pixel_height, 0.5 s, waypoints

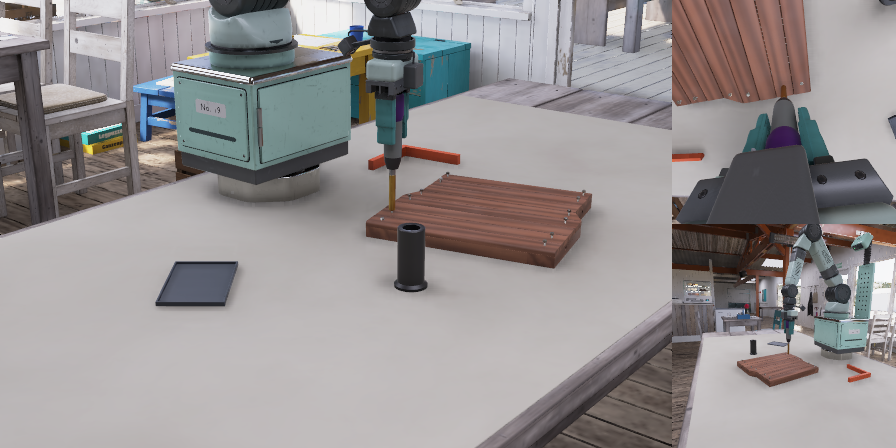R 84 422 1568, 0 100 0, -46 0 -89, 35. Camera 583, -1 34 94, 100 1 0

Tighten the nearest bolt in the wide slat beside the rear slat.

R391134158500500500491
